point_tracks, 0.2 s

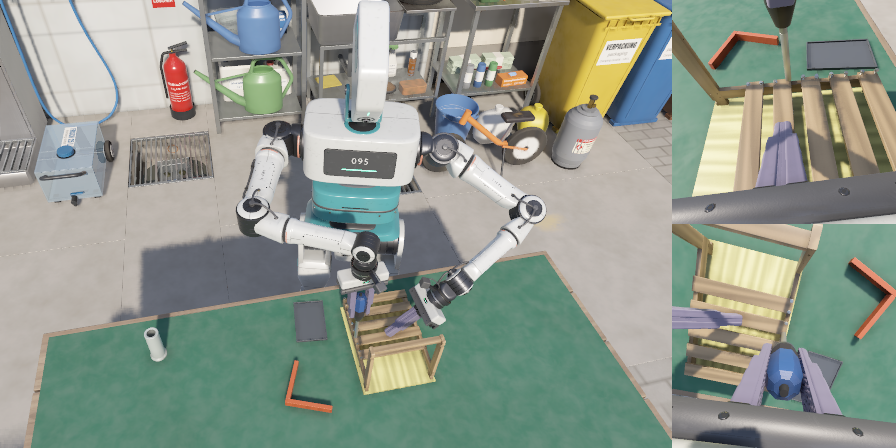R 65 242 1458, -4 72 69, -95 18 -24, 34. L 163 321 1557, -72 61 33, -28 -69 66, 0. Base. Camera 1395, 4 -70 -71
0: (361.1, 281.9, 1.375)
1: (367.1, 307.2, 1.464)
2: (348.9, 311.5, 1.451)
10: (420.5, 308.2, 1.518)
11: (388.2, 327.7, 1.564)
12: (390.5, 333.2, 1.551)
base: (0.000, 0.000, 0.000)

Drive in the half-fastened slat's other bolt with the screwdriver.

0: (360.7, 283.9, 1.380)
1: (361.0, 310.0, 1.467)
2: (354.3, 311.6, 1.462)
10: (420.5, 308.9, 1.519)
11: (388.3, 328.3, 1.566)
12: (390.6, 333.8, 1.553)
